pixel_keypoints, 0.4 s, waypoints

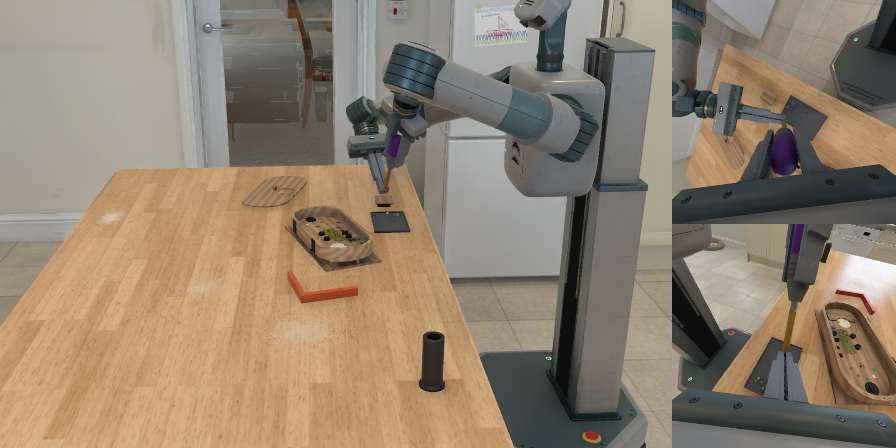R 130 -98 2207, 22 88 -42, -96 11 -27, 2. L 152 -175 2099, -11 62 77, 60 66 -45, 34. Base. Camera 1562, -1 -93 -36

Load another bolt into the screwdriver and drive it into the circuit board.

R535391500551444500540446499 L563353503561410504551394501 B500500500
